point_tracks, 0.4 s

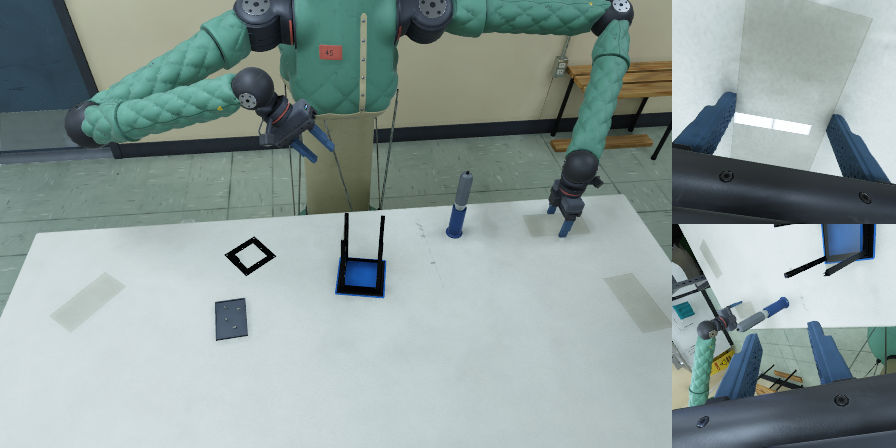R -35 -166 1193, 67 56 49, -74 42 53, 44. L 652 -7 1536, 1 70 72, 6 71 -70, 85. Base. Camera 1114, -1 -70 -72
0: (282.3, 115.7, 1.134)
1: (330.1, 143.4, 1.176)
2: (309.8, 157.1, 1.210)
10: (568.9, 190.6, 1.450)
11: (562.8, 233.8, 1.500)
12: (550.0, 208.4, 1.573)
base: (0.000, 0.000, 0.000)

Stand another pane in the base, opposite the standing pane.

0: (282.4, 115.9, 1.134)
1: (330.2, 143.6, 1.176)
2: (310.0, 157.3, 1.210)
10: (570.9, 185.0, 1.436)
11: (564.0, 227.4, 1.488)
12: (552.5, 205.2, 1.553)
